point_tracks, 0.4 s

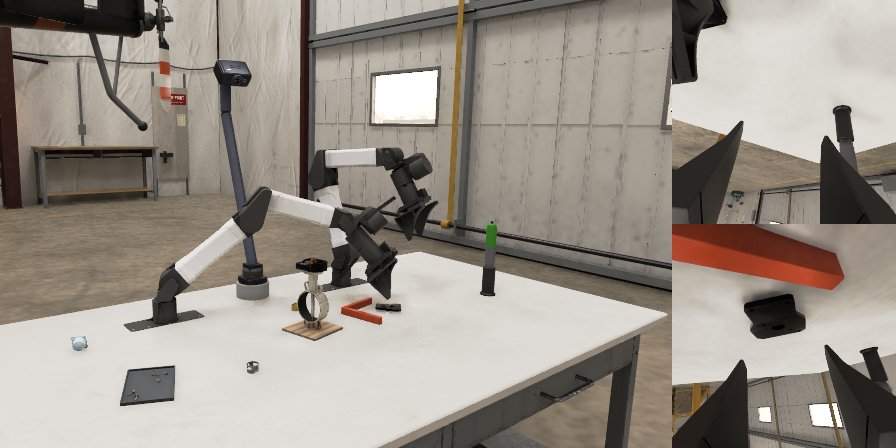R 145 193 1581, 68 73 6, 11 -18 98, 75. L 236 33 1677, 41 90 -12, 53 -13 84, 75. Camera 511, 2 -99 -17
0: (357.4, 260.0, 1.574)
1: (385.4, 295.7, 1.534)
2: (386.2, 285.7, 1.627)
10: (396.0, 198.5, 1.691)
11: (419.0, 231.8, 1.716)
12: (406.2, 236.2, 1.637)

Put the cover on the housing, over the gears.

0: (361.0, 271.1, 1.575)
1: (387.7, 307.9, 1.534)
2: (388.8, 297.6, 1.627)
10: (396.0, 198.6, 1.691)
11: (419.0, 231.8, 1.717)
12: (406.2, 236.3, 1.637)
